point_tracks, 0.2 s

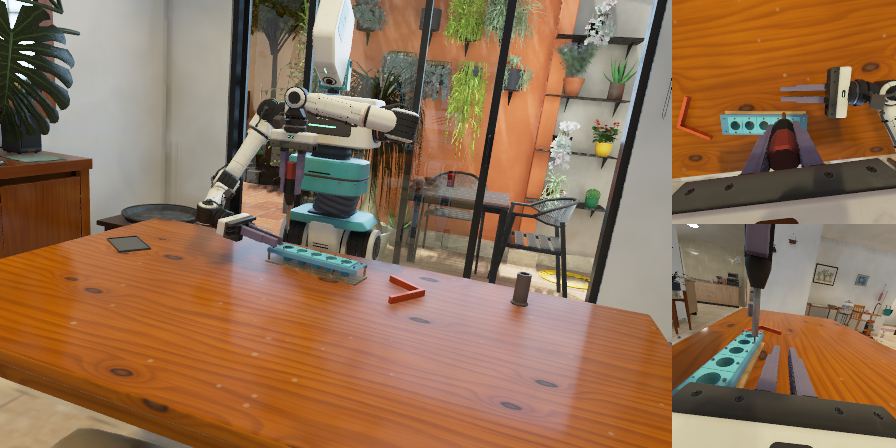R -174 49 1433, 87 32 -37, -44 17 -88, 16. L -132 -101 1444, -10 97 24, -94 -17 29, 34. Base. Camera 500, 10 -97 -23
0: (241.4, 226.7, 1.478)
1: (278.2, 238.8, 1.449)
2: (271.4, 241.3, 1.417)
10: (292.6, 146.8, 1.416)
11: (281.0, 186.8, 1.452)
12: (298.1, 189.5, 1.436)
base: (0.000, 0.000, 0.000)

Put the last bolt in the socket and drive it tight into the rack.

0: (243.1, 221.5, 1.508)
1: (278.5, 236.4, 1.484)
2: (272.0, 238.9, 1.452)
10: (295.2, 148.6, 1.457)
11: (289.2, 188.3, 1.489)
12: (295.3, 189.3, 1.483)
